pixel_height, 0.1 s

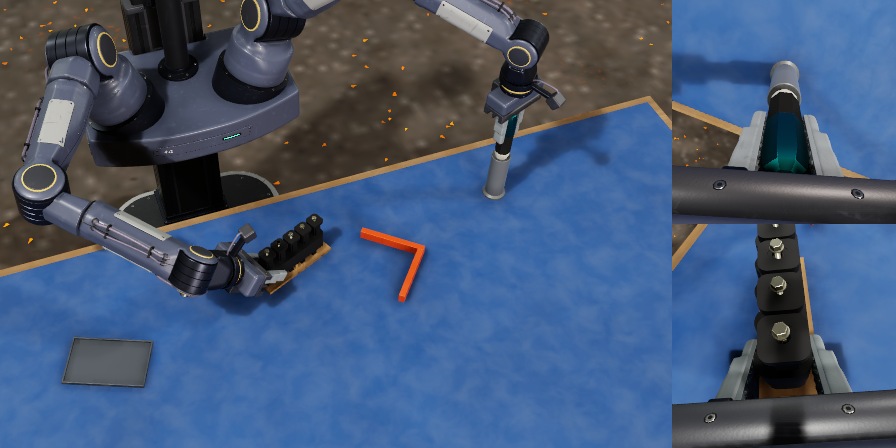R -107 1439 1078, 55 65 52, 69 0 -73, 41. L 350 1292 1305, 0 100 2, -76 1 -65, 30. Base. Camera 1469, 1 77 64, 100 -1 0

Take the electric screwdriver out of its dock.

R270267030500500500490 L506130181499500500470 B500500500
